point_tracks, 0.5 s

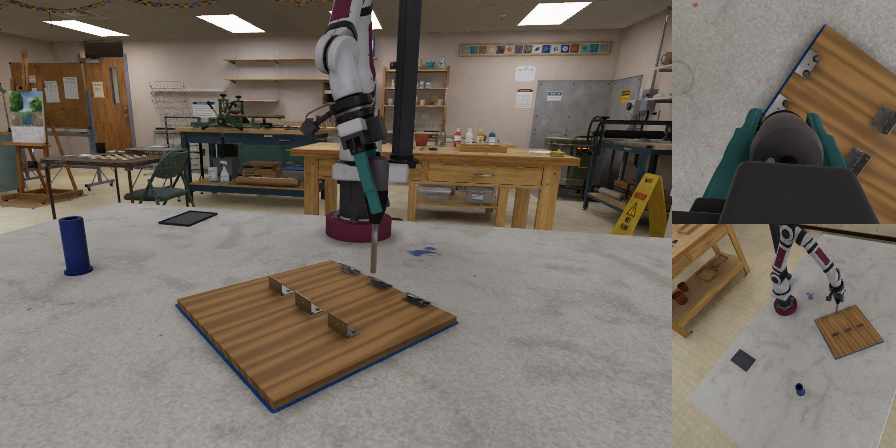R 72 -34 673, 29 95 12, -37 23 -90, 38. Camera 295, 2 -97 -26
0: (358.0, 131.1, 0.658)
1: (383.2, 199.2, 0.699)
2: (373.4, 205.6, 0.647)

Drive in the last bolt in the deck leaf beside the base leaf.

0: (356.0, 135.0, 0.662)
1: (380.1, 203.1, 0.699)
2: (371.9, 208.6, 0.656)
